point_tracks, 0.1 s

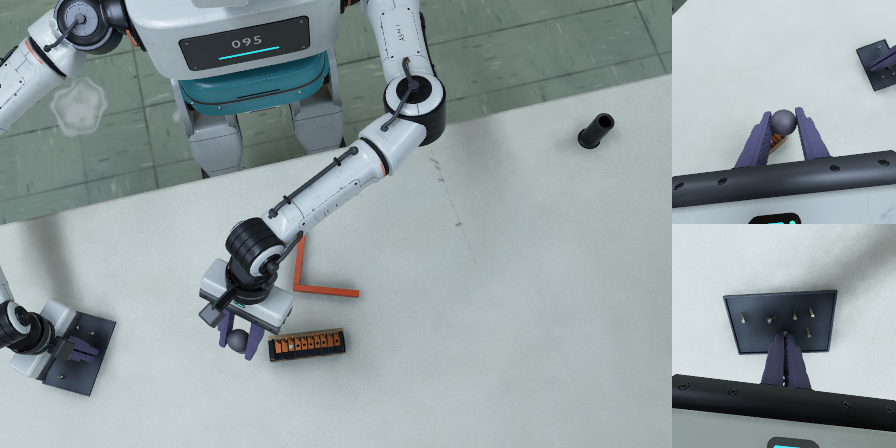R -478 249 1238, 15 35 92, 44 -86 25, 3. L -157 194 1034, -20 63 75, -90 -42 12, 35. Base. Camera 1278, 1 -28 -96
0: (52.3, 340.6, 1.127)
1: (84.0, 357.4, 1.235)
2: (90.4, 346.6, 1.241)
10: (244.5, 303.0, 0.944)
11: (222.4, 335.6, 1.037)
12: (252.6, 351.0, 1.030)
base: (0.000, 0.000, 0.000)

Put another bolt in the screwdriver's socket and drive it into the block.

0: (52.2, 340.5, 1.126)
1: (84.3, 356.7, 1.235)
2: (90.0, 347.1, 1.240)
10: (244.4, 302.6, 0.943)
11: (224.9, 336.7, 1.036)
12: (250.0, 349.4, 1.030)
